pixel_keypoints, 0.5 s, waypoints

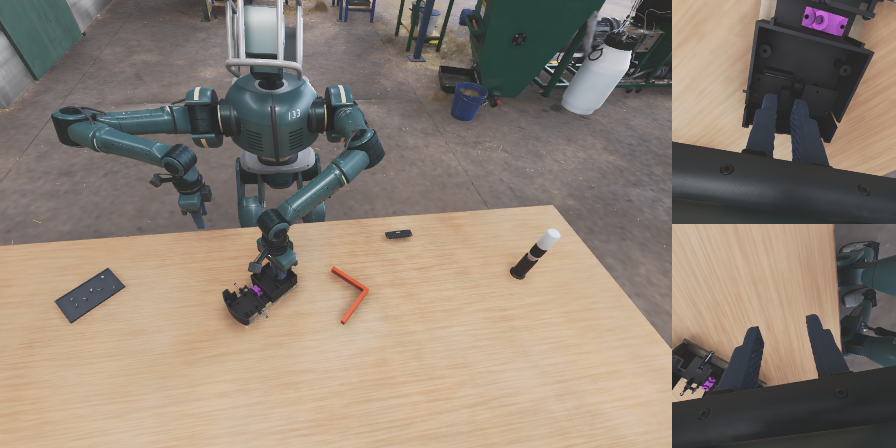R -389 -17 925, -6 66 75, -16 -75 64, 41. L -162 138 916, -6 65 75, -73 -54 41, 15. Base. Camera 863, 6 -65 -75

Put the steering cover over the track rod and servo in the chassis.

R354444500365502500367479500 L439520468438554472446566471 B500500500
